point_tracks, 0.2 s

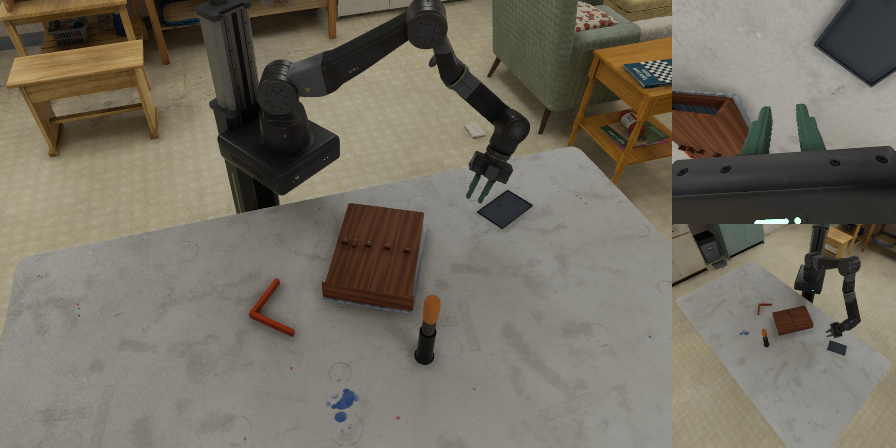R 403 -80 1572, -33 82 46, 93 37 0, 25. Base. Camera 1172, -3 -70 -71
0: (493.5, 158.9, 1.517)
1: (467.0, 192.4, 1.572)
2: (481.6, 198.3, 1.572)
base: (0.000, 0.000, 0.000)

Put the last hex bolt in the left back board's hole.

0: (502.5, 160.2, 1.522)
1: (480.1, 192.4, 1.598)
2: (495.1, 195.5, 1.599)
